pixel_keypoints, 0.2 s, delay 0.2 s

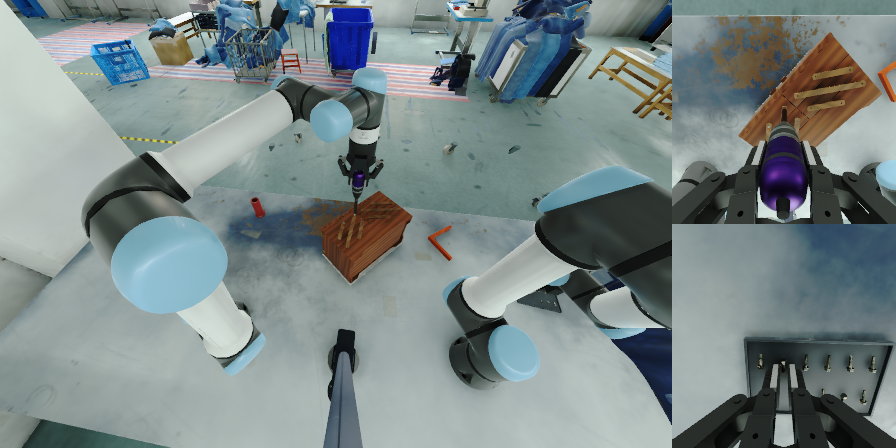R 739 246 852, 0 60 80, 98 18 -13, 8. L 71 -138 706, -1 61 79, 99 12 -8, 36. Camera 856, 0 -60 -80

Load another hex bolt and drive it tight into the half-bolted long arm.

R716575501689595500694596502 L524383499528435500514432499
